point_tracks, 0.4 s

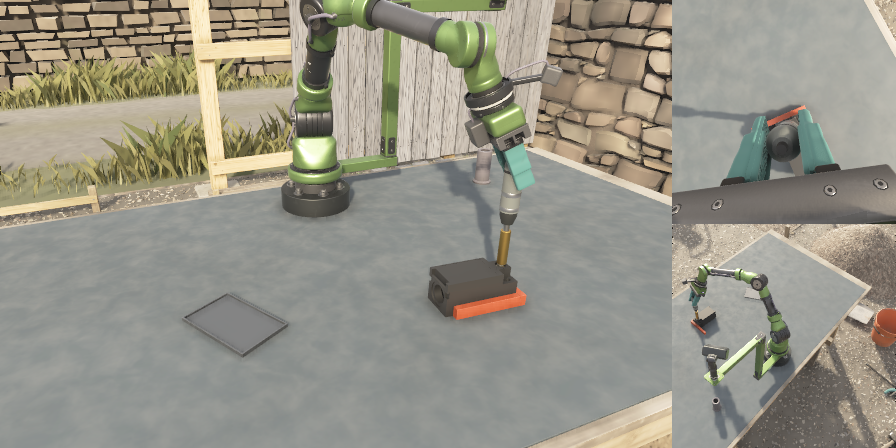R 286 -76 793, 45 79 41, 8 42 -90, 30. Camera 493, -1 -90 -43
0: (492.8, 106.5, 0.744)
1: (511.2, 169.2, 0.816)
2: (524.1, 179.9, 0.771)

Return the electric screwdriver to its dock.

0: (495.0, 84.9, 0.750)
1: (515.8, 151.9, 0.809)
2: (521.2, 155.7, 0.791)
